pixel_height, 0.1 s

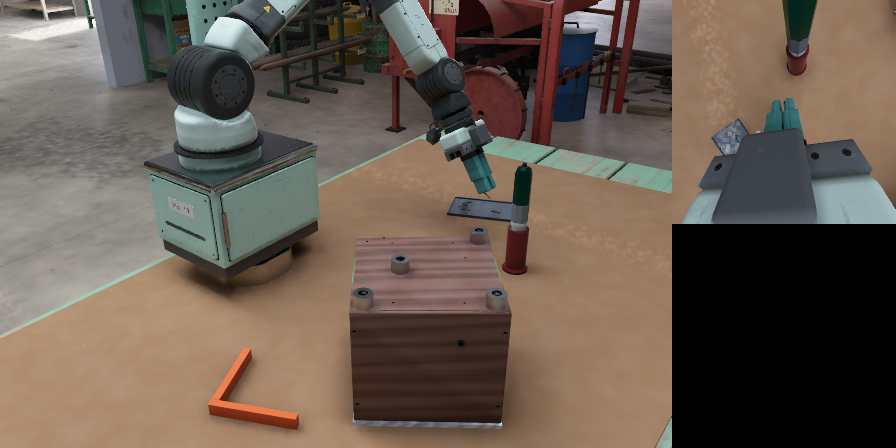R 274 496 1137, 37 86 -36, -70 1 -71, 6. Camera 634, -2 45 89, 100 4 0

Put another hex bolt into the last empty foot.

R480185157509493511494
